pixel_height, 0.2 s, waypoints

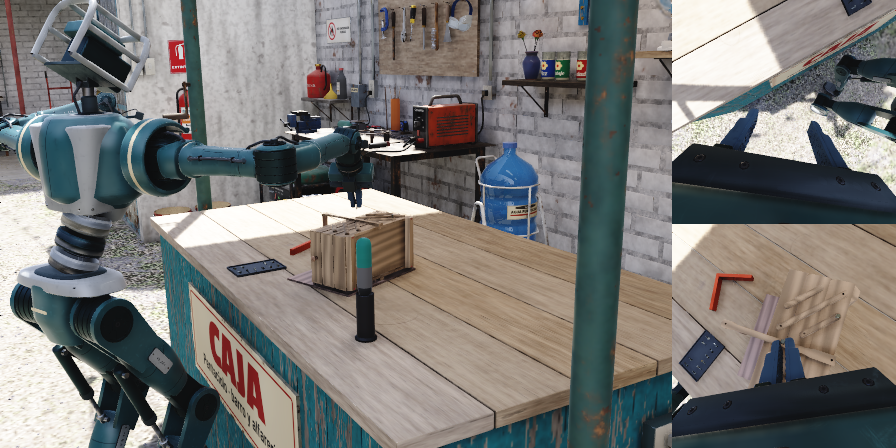R 41 389 1808, 11 85 52, 98 1 -22, 6. L -658 326 2193, 33 94 -9, -26 0 -96, 69. Base. Camera 599, -1 24 97, 100 3 0

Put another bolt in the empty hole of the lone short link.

R365205200512508496494 B500500500
